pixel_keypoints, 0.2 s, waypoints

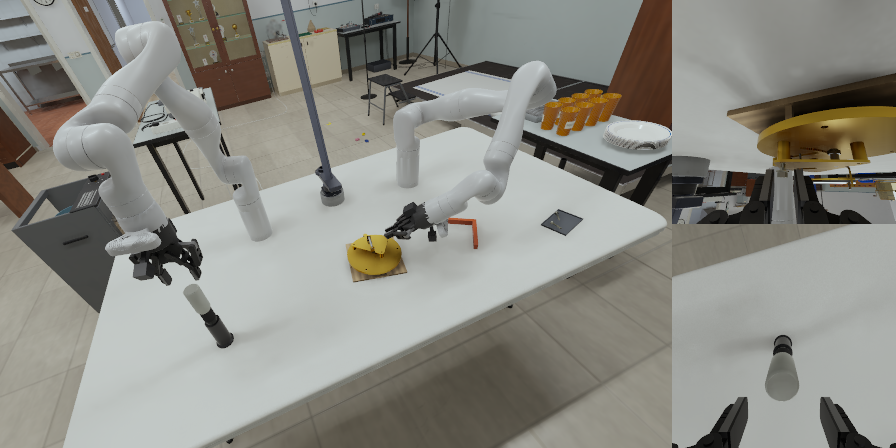R -349 113 694, 13 77 63, -98 17 0, 60. L 183 24 1011, -69 39 60, -27 64 -72, 17. Camera 749, -14 -77 -63

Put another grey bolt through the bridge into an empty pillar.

R318513500363568500325578500 L588483493556510497556502490
